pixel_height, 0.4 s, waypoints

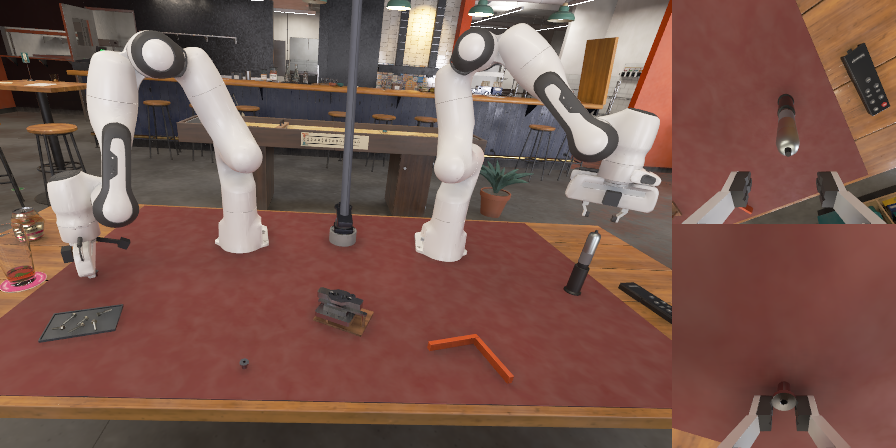R -665 576 854, 1 100 0, 52 0 -85, 18. L 776 340 916, 0 100 1, 88 0 -48, 55. Camera 597, 3 41 91, 100 -6 0

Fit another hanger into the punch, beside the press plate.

R089260058500500500493 L600214257
